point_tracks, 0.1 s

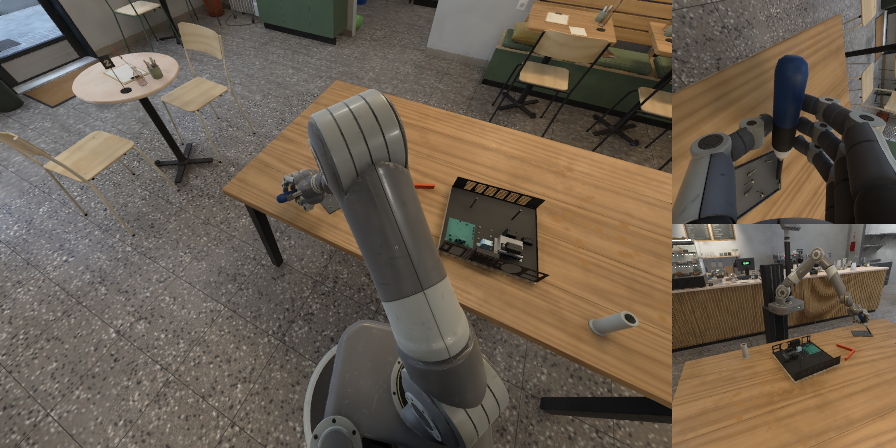R -143 -111 941, -52 7 85, -38 -91 -16, 25, tips 0 -24 176, 30 25 177, 0 25 177, -30 24 178. Base. Head 12 56. Camera 787, 0 -56 -83
0: (310.2, 186.3, 0.839)
1: (298.2, 198.3, 0.944)
2: (293.1, 186.8, 0.937)
3: (0.000, -0.024, 0.176)
4: (0.030, 0.025, 0.177)
5: (0.000, 0.025, 0.177)
6: (-0.030, 0.024, 0.178)
base: (0.000, 0.000, 0.000)
head: (0.209, 0.977)

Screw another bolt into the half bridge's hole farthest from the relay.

0: (310.0, 187.8, 0.844)
1: (297.5, 197.8, 0.949)
2: (294.1, 190.1, 0.944)
3: (0.000, -0.001, 0.166)
4: (0.030, 0.013, 0.173)
5: (0.000, 0.012, 0.174)
6: (-0.030, 0.010, 0.173)
